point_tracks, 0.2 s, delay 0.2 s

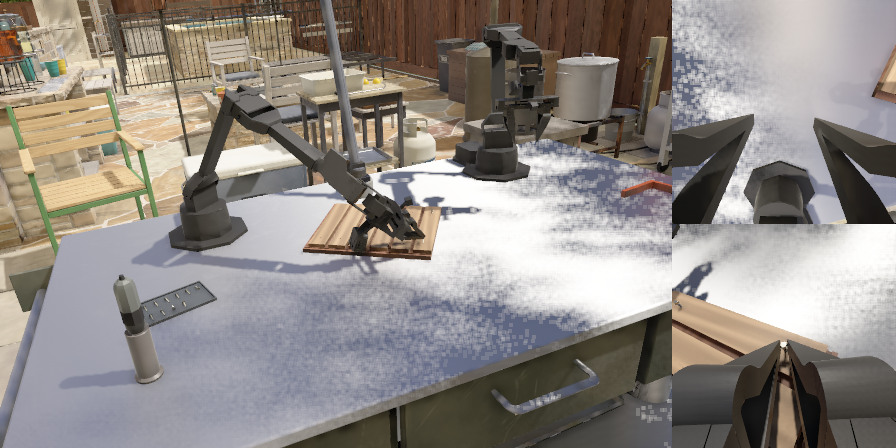R 196 27 1200, 75 48 45, 22 46 -86, 6. L 494 -225 1336, 7 94 33, -99 4 10, 54. Camera 574, -8 -91 -41
0: (382.0, 209.6, 1.146)
1: (416.4, 231.8, 1.211)
2: (420.4, 237.2, 1.189)
10: (526.5, 89.8, 1.296)
11: (509.4, 137.8, 1.340)
12: (538.7, 136.2, 1.332)

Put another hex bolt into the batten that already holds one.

0: (383.4, 209.9, 1.145)
1: (418.3, 232.5, 1.208)
2: (421.6, 236.9, 1.190)
10: (526.5, 89.8, 1.296)
11: (509.4, 137.8, 1.339)
12: (538.7, 136.2, 1.332)
